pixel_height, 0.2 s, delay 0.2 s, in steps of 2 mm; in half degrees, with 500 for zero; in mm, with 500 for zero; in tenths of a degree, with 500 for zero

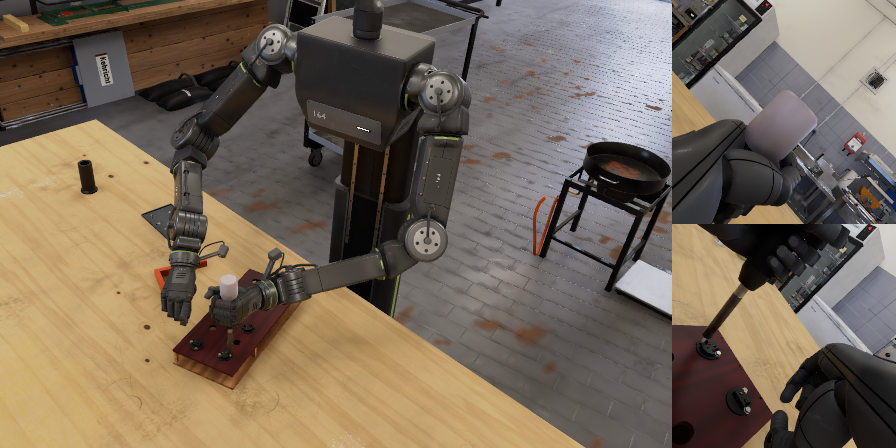R -245 940 954, 0 97 -26, 0 -26 -97, 2, tips 14 28 91, 15 50 92, 5 36 62, -9 34 56, -18 33 50. L -196 823 903, -100 -7 0, -1 12 99, 0, tips 29 -53 86, 17 -30 59, 5 -29 59, -8 -25 55, -18 -25 53. Base. Camera 1787, 4 57 82, 100 -8 0

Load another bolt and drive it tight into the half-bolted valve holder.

R184321424t500500500i500500500m500499499r500500500l500500500 L201297482500500500500t499498499i501490489m500491490r499491488l500491485 B500500500
